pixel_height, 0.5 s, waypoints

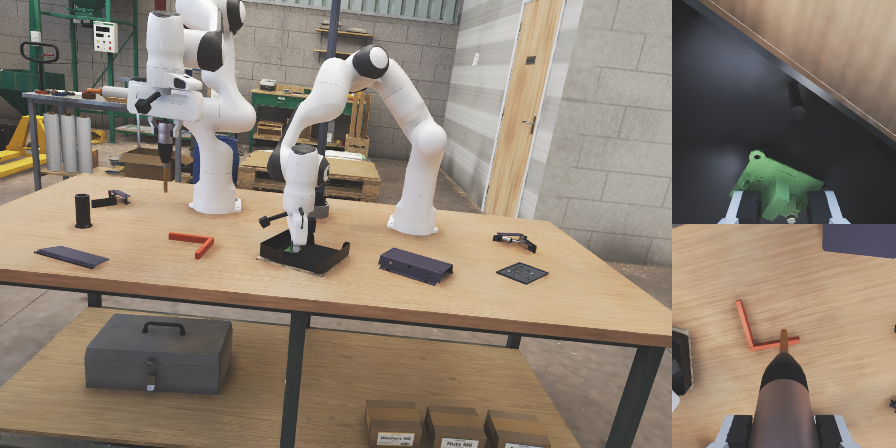R -420 198 1286, 0 100 0, -97 0 25, 37. L -67 497 1352, 0 100 0, -19 0 98, 27. Camera 527, 3 30 95, 99 -10 0

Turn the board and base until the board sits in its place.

R164130330500500500490 L294243031500499500515
